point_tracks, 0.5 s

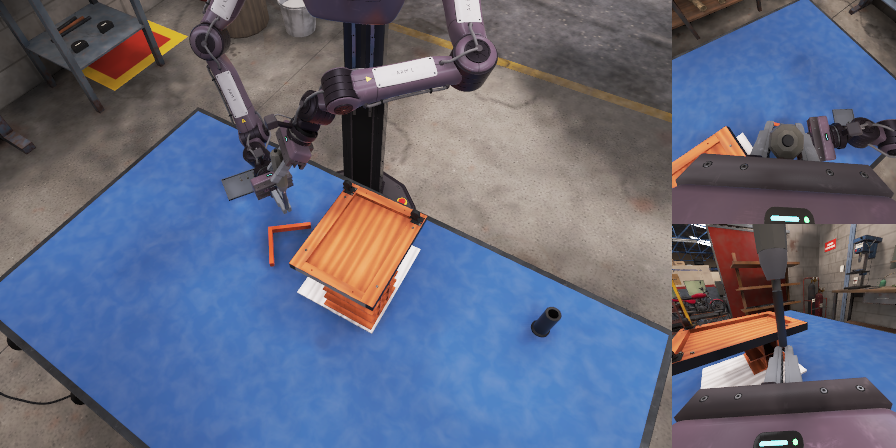R -138 -45 1260, 46 76 -46, -89 40 -23, 3. L -151 -126 1119, -53 61 59, -28 -78 56, 29. Base. Camera 1186, -4 -56 -83
0: (267.9, 175.7, 1.315)
1: (288.8, 205.0, 1.262)
2: (281.2, 208.3, 1.257)
10: (297.3, 136.1, 1.049)
11: (271.5, 164.5, 1.133)
12: (275.7, 178.7, 1.106)
base: (0.000, 0.000, 0.000)

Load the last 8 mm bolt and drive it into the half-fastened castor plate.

0: (268.2, 176.6, 1.318)
1: (289.1, 204.8, 1.261)
2: (281.0, 208.2, 1.256)
10: (297.3, 135.7, 1.048)
11: (272.5, 168.0, 1.124)
12: (274.2, 173.9, 1.112)
